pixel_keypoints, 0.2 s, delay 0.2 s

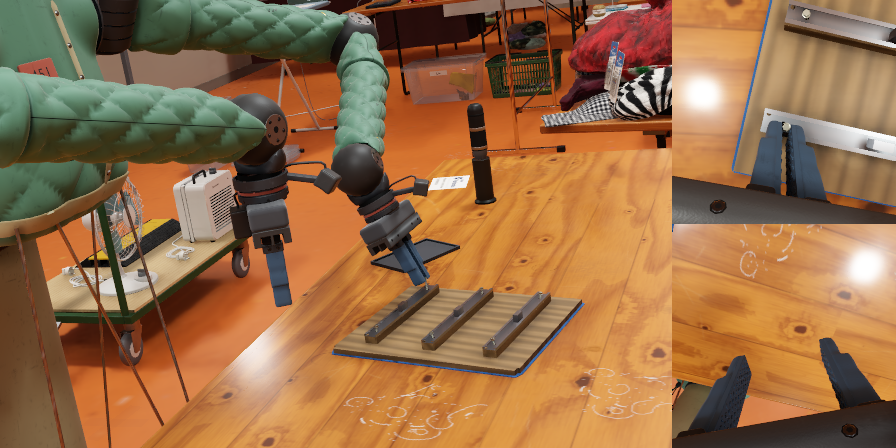R -71 81 1286, 15 95 28, 13 26 -96, 60. L 141 88 1694, 51 86 9, -51 39 -77, 6. Camera 635, -15 -95 -29

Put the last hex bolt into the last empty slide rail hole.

R428460500 L546482499579575500584569497
